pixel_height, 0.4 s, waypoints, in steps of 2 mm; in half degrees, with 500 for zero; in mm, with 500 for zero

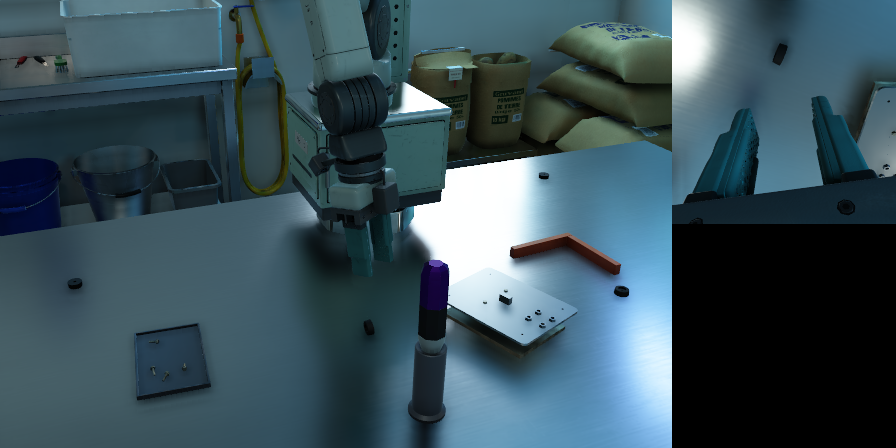R 49 476 846, 13 99 -10, 60 0 80, 42. Camera 1364, 0 44 90, 100 1 0

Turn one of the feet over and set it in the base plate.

R362292418494430482500
